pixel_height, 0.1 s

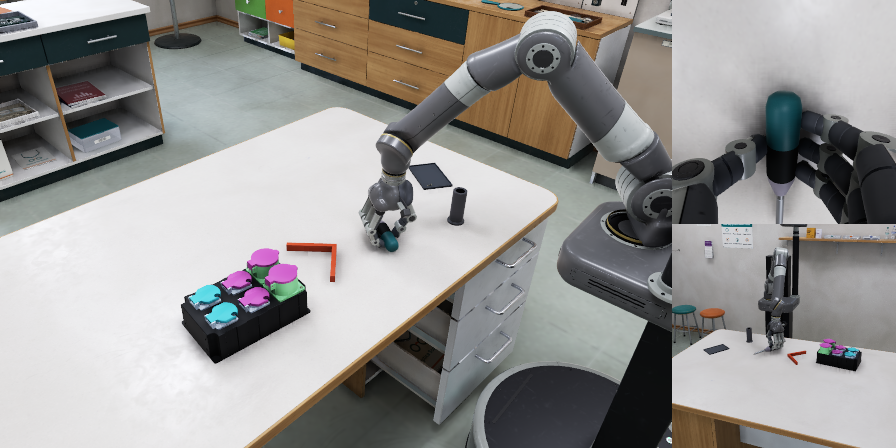R 142 883 1233, -3 99 10, -97 0 -26, 29, tips 0 -28 175, 30 24 178, 0 24 177, -30 24 178. Base. Camera 915, 1 57 82, 100 -1 0

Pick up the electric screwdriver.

R385231031500500500485t500523492i500488496m500486495r500488496
